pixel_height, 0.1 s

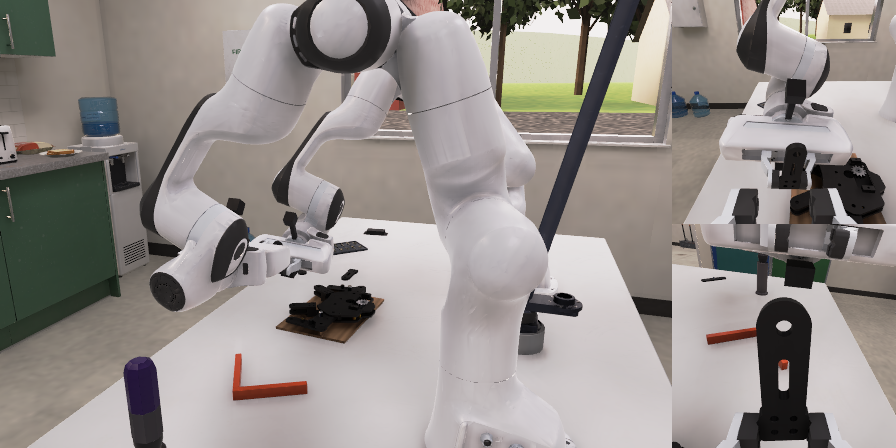R -131 406 1111, -31 18 -93, -95 -11 29, 26. L -170 321 1018, 33 3 94, 94 1 -33, 30. Camera 545, 0 26 96, 100 1 0

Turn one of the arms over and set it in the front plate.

R286267132528496505491 L249235254491501509505
